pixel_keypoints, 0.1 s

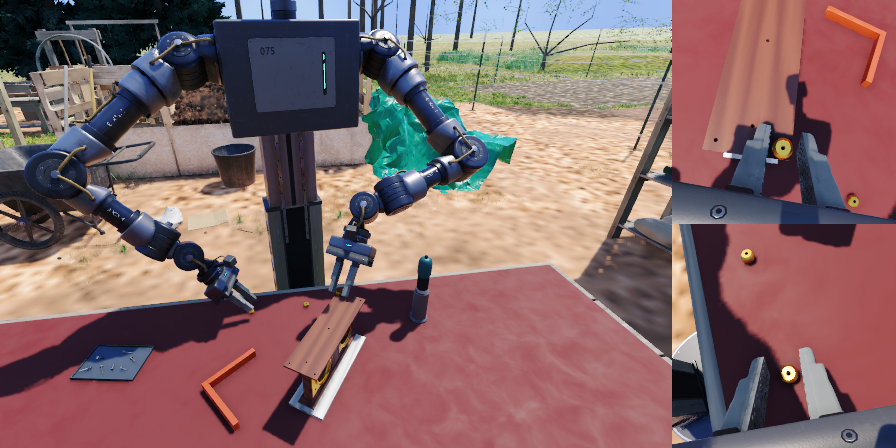R -240 218 916, 66 66 36, 0 48 -88, 28. L 8 157 797, -30 95 -12, -87 -22 45, 25. Base. Camera 665, -2 -88 -48

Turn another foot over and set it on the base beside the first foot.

R380579503 L517525500 B500500500
